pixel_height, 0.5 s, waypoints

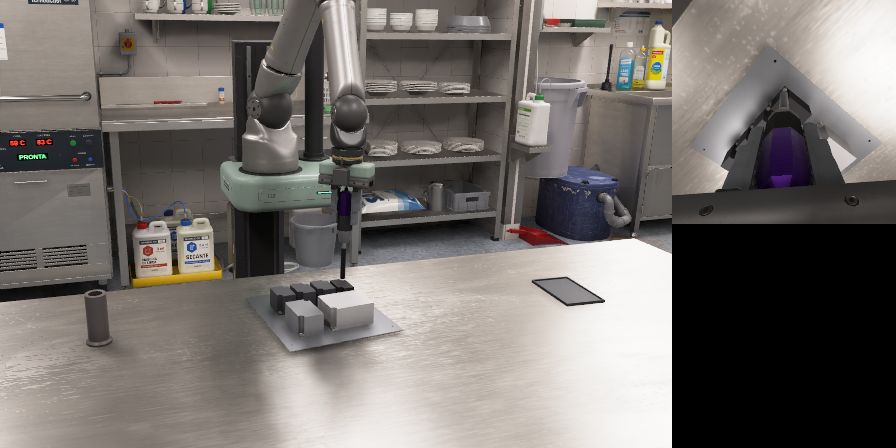R 26 413 1424, -2 100 -5, 94 0 -35, 31. Base. Camera 595, 0 29 96, 100 -2 0

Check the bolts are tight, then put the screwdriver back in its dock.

R329209201495500502469
